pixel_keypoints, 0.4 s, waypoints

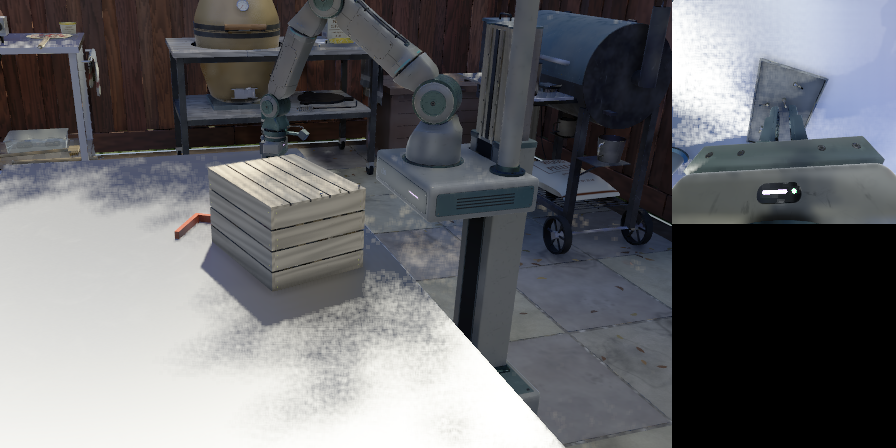R -180 -136 2010, -2 93 37, -18 36 -91, 13. Base. Camera 662, 2 -93 -37

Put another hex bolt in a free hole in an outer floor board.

R445378500447434500444439500 B500500500
